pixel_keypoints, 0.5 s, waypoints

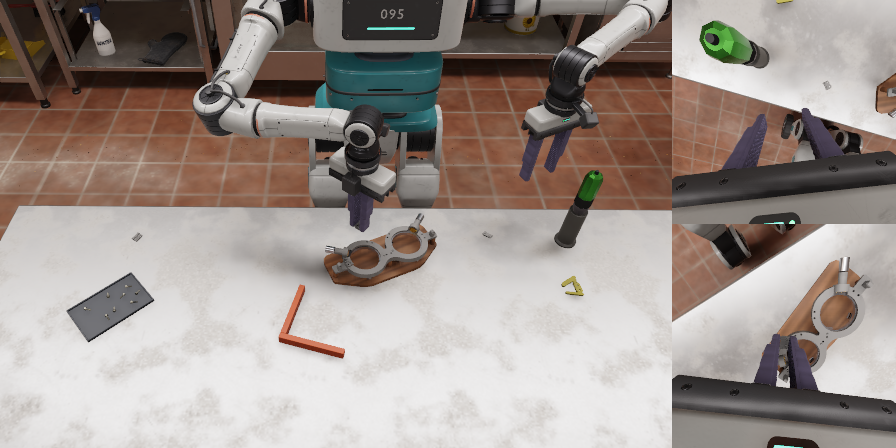R 50 -4 1206, 0 66 75, 79 46 -40, 14. L 442 -119 1236, 0 67 74, -91 31 -28, 57. Base. Camera 984, 0 -67 -74

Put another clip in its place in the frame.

R570435502558495496571494508 L715352500685425500713410500 B500500500
